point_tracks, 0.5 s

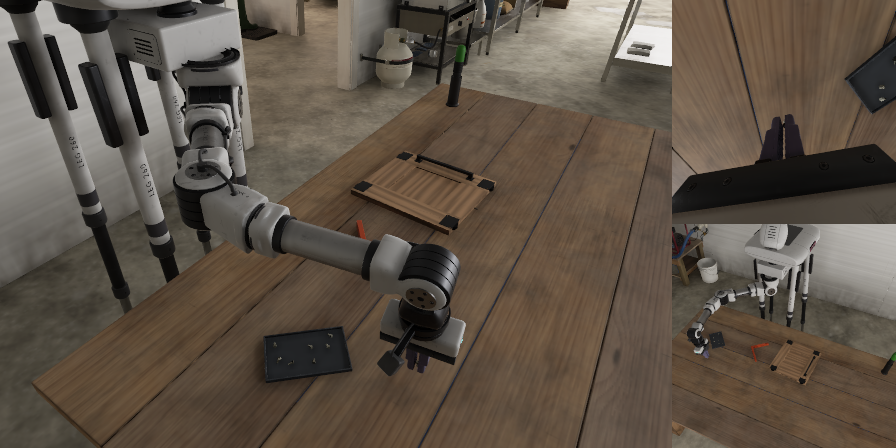R 129 220 722, 6 69 72, -91 -25 33, 5. Base. Camera 672, 0 -80 -60
0: (421.9, 320.8, 0.636)
1: (424.1, 364.1, 0.718)
2: (408.7, 358.5, 0.727)
base: (0.000, 0.000, 0.000)

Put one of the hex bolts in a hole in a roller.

0: (421.6, 320.1, 0.636)
1: (423.7, 363.6, 0.718)
2: (408.7, 358.1, 0.726)
base: (-0.027, 0.089, 0.002)
